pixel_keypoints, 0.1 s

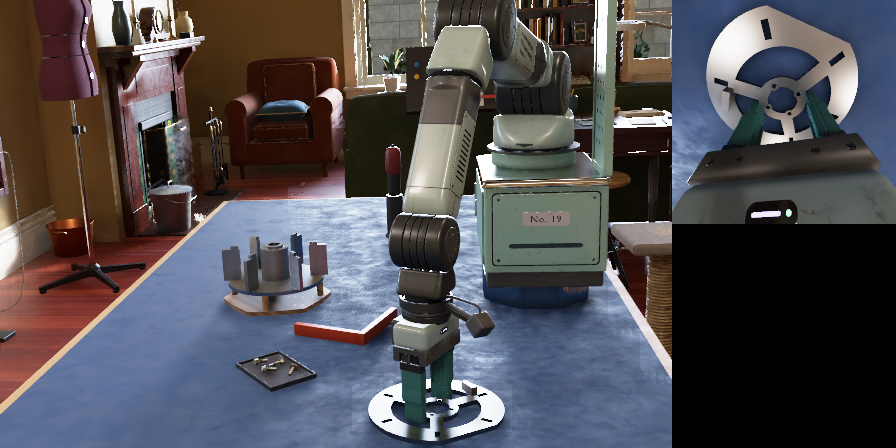R 125 239 1136, 5 97 24, -58 23 -78, 60. Camera 528, -5 -97 -25

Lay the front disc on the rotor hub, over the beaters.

R589638500603749496578778503
